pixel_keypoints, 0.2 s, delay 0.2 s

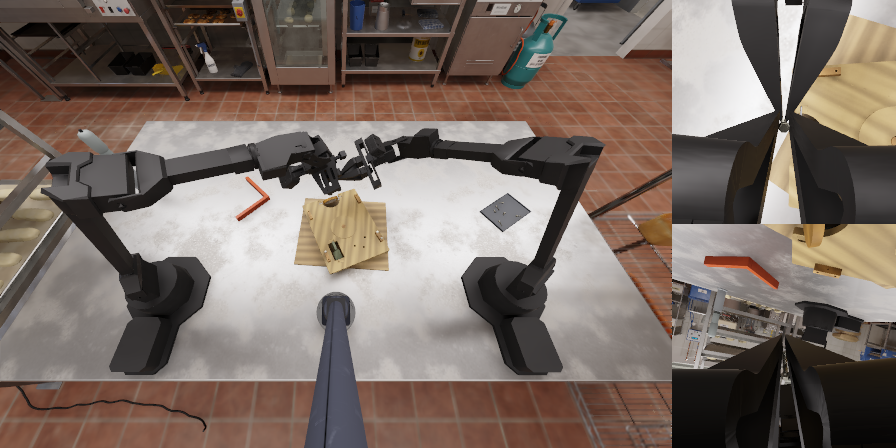R 12 -140 669, -90 38 19, 34 92 -20, 2. L -2 -140 645, 31 8 95, 34 92 -19, 6. Head 0 60. Camera 1412, 0 -50 -87

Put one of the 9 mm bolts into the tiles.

R540403500501421503505436498 L483405500499431501497422499
